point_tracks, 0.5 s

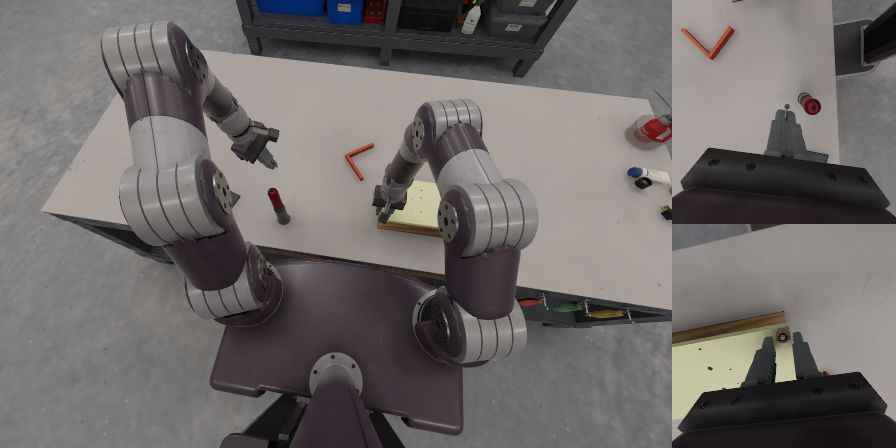R 159 -43 917, -2 37 93, -99 -16 4, 27. L -190 -175 792, 28 37 88, -45 86 -22, 2. Base. Camera 940, 0 -40 -92
0: (390.1, 193.1, 0.806)
1: (389.6, 211.2, 0.916)
2: (375.7, 209.0, 0.918)
10: (245.5, 135.0, 0.685)
11: (267.2, 165.4, 0.789)
12: (271.0, 159.3, 0.794)
base: (0.000, 0.000, 0.000)

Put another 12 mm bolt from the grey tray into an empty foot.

0: (391.7, 185.3, 0.776)
1: (384.1, 204.6, 0.888)
2: (372.3, 201.8, 0.884)
10: (275.2, 145.8, 0.706)
11: (297.9, 174.4, 0.802)
12: (300.4, 168.5, 0.808)
